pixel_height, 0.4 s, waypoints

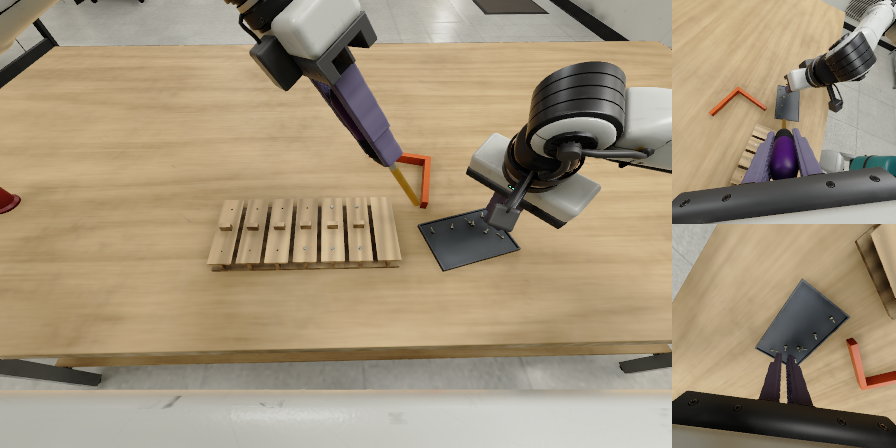R 275 377 277, 28 93 25, -67 0 74, 9. L 51 211 261, 55 83 0, 44 -30 -85, 31. Base. Camera 414, 0 82 58, 100 0 0

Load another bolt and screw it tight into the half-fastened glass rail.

R491224019500499500500 L378145205500500501469 B499500500
